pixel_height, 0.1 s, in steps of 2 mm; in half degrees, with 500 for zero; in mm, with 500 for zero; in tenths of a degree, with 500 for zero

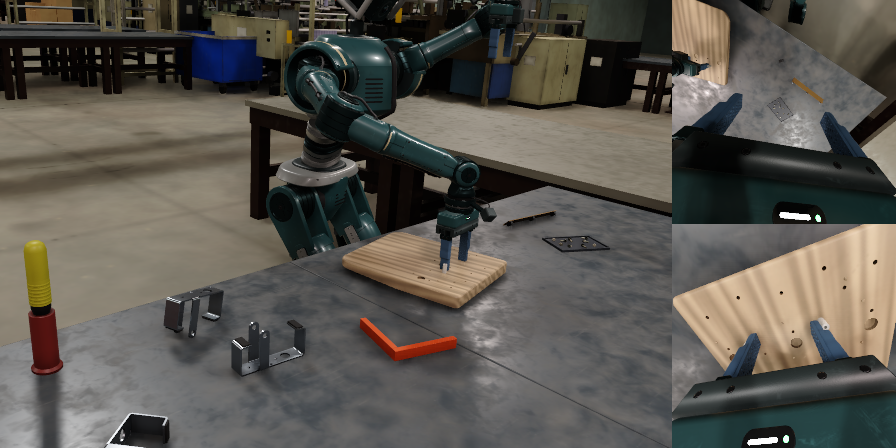R 301 547 1371, 2 100 -1, -64 0 -76, 71. L 438 107 1749, 0 100 0, 52 0 85, 110. Base. Camera 1353, 2 33 94, 100 -5 0

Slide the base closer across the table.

R452259403501502502490 L499052623 B500500500
